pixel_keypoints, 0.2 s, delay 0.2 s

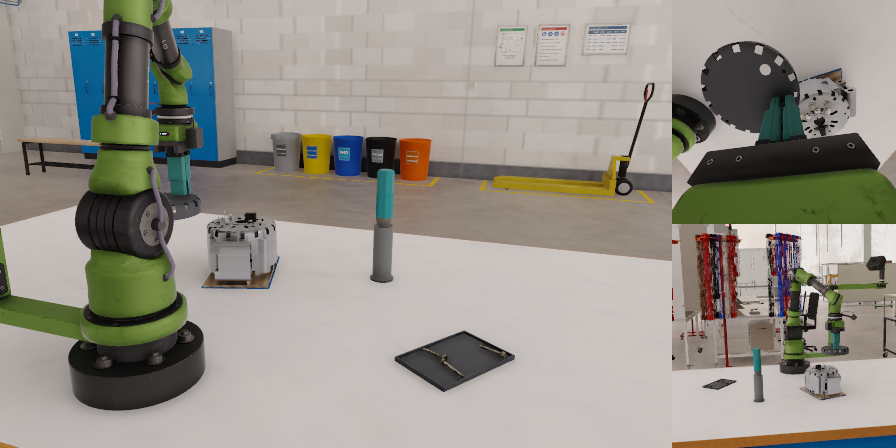R -299 -70 991, -1 96 27, 15 -26 95, 7. Camera 383, 1 -97 -26

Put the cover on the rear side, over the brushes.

R360350516362444520368441512
